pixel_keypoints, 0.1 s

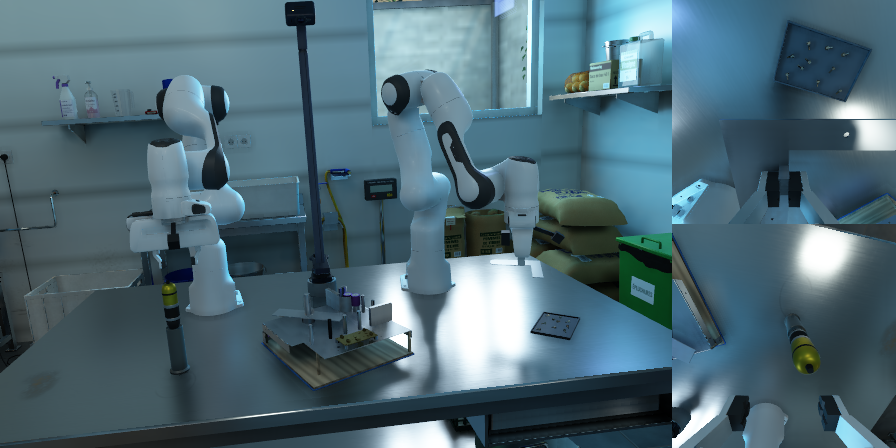R -375 89 1174, 5 98 18, -96 10 -26, 58. L 517 100 1379, 7 98 21, -32 22 -92, 7. Camera 572, -6 -98 -20

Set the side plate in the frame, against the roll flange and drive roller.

R323477490346549486314554497 L670493481669559484669556478
